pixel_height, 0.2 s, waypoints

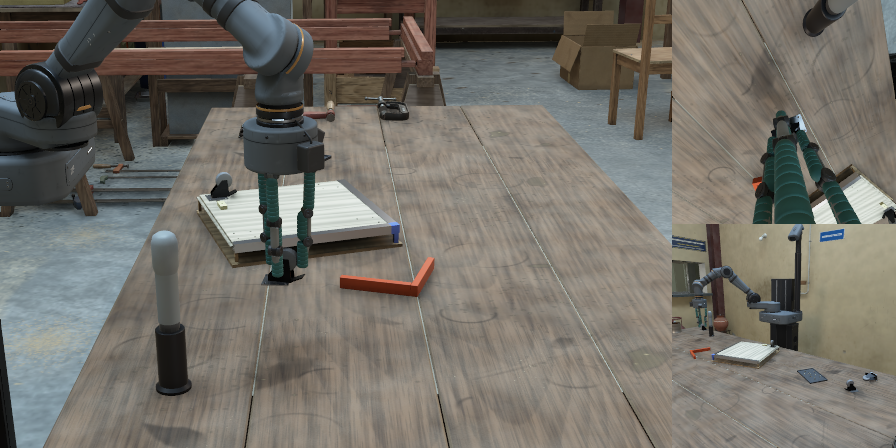R -77 512 1320, 0 100 1, -97 0 -24, 37. Base. Camera 649, 0 33 94, 100 1 0

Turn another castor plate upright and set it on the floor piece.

R282252147500500501492 B500500500
